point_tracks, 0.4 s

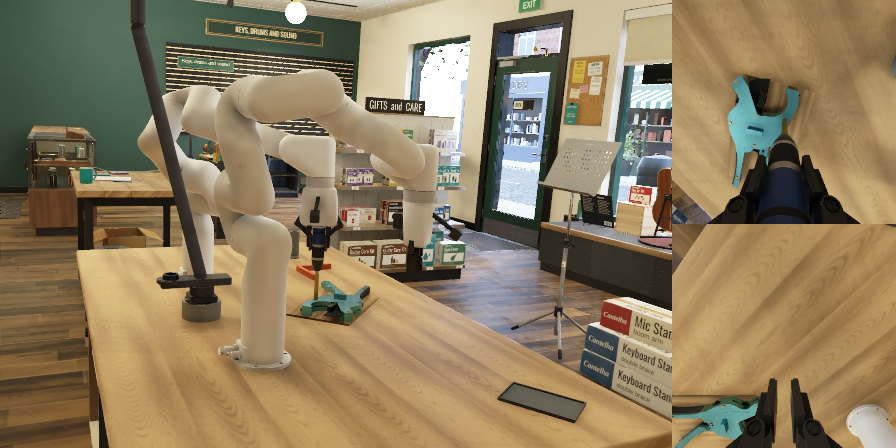R 187 94 1471, -5 98 17, -34 14 -93, 14. L -48 48 1687, -4 99 16, -99 -5 9, 35. Camera 1293, 6 -98 -17
0: (417.1, 212.8, 1.451)
1: (415.2, 261.2, 1.487)
2: (412.0, 264.1, 1.455)
10: (318.9, 196.7, 1.668)
11: (307.4, 239.9, 1.689)
12: (327.3, 241.0, 1.684)

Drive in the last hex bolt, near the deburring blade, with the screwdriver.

10: (318.3, 198.7, 1.668)
11: (309.6, 242.0, 1.689)
12: (324.2, 242.8, 1.686)
